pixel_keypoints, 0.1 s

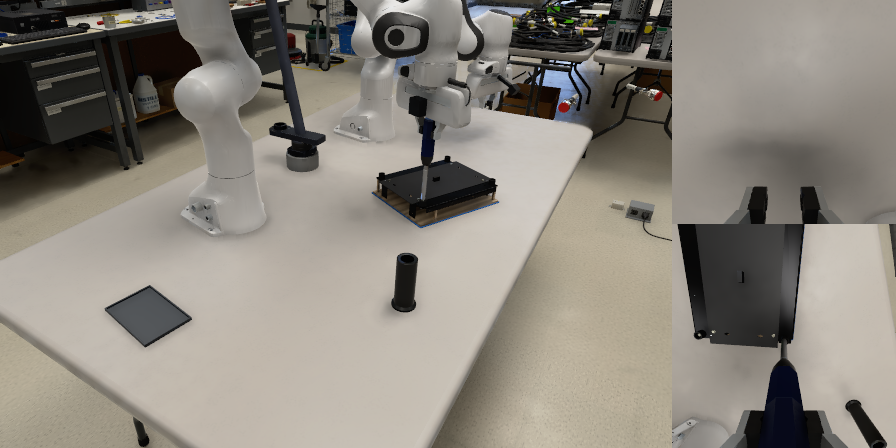R 210 -209 1087, 1 86 51, 55 42 -72, 29. L 504 -403 1618, 1 86 51, -79 32 -52, 24. Camera 1375, -1 -86 -51

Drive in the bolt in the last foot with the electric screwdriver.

R597280500588359491595363510 L654264500
